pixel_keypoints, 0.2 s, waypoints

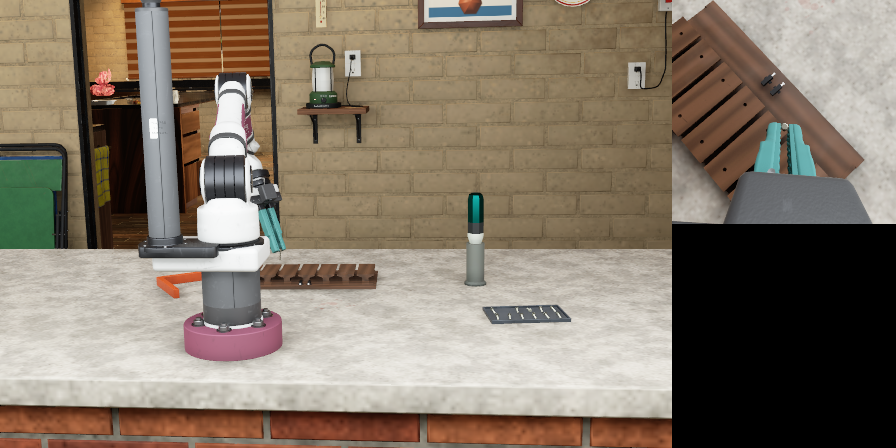R -129 49 1961, 33 92 -19, -78 16 -61, 6. Camera 487, -2 -98 -18

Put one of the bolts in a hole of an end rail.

R411467509434537507427539509
